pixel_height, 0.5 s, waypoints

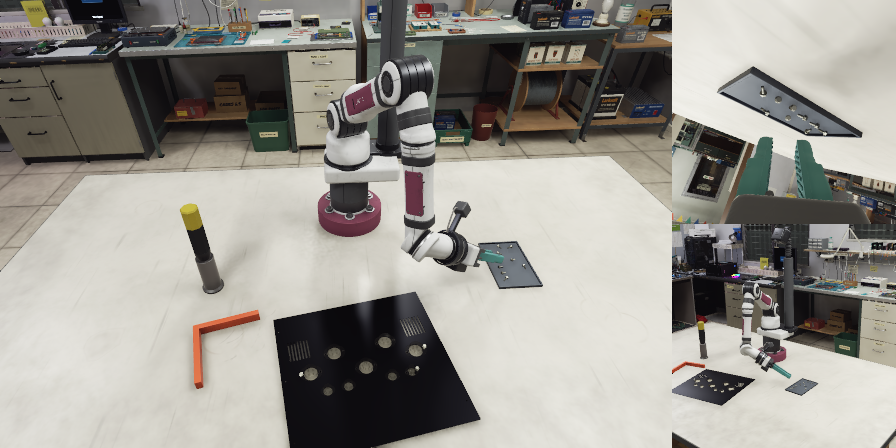R 322 619 655, 76 52 38, -56 22 80, 18. Camera 675, -2 62 78, 100 3 0

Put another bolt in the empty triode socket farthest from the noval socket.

R507255028524512509500
